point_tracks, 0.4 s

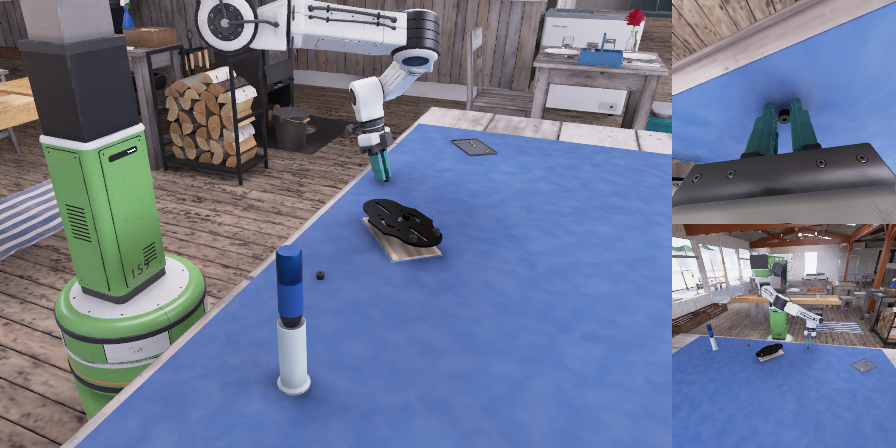R 129 -136 1449, 23 93 28, 57 -37 73, 20. Base. Camera 557, 0 -89 -46
0: (372.4, 131.1, 1.415)
1: (378.0, 175.9, 1.435)
2: (385.3, 171.5, 1.464)
base: (0.000, 0.000, 0.000)

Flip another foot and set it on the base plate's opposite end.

0: (372.3, 131.2, 1.416)
1: (378.3, 175.8, 1.437)
2: (384.8, 171.9, 1.463)
